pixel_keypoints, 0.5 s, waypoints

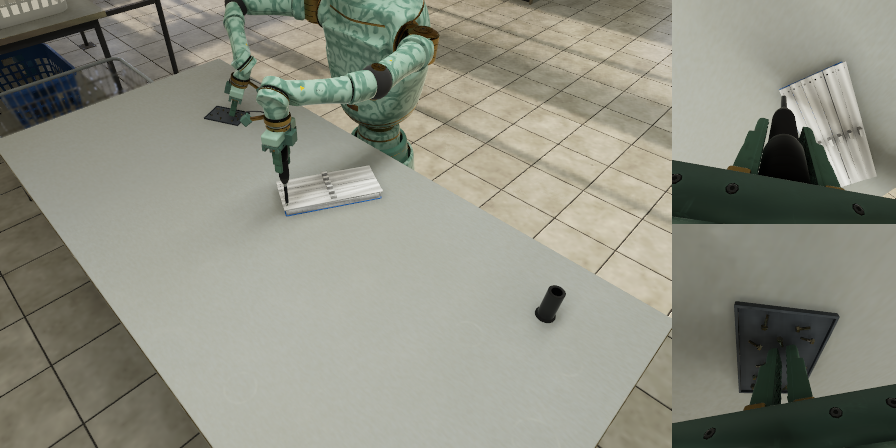R -394 -428 1790, -33 68 65, 3 70 -71, 8. L -146 -164 1283, 1 72 70, 37 -65 66, 34. Base. Camera 965, -1 -72 -70

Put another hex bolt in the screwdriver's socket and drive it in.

R403292501397329504396336499 L442354502449403499443417504 B500499500
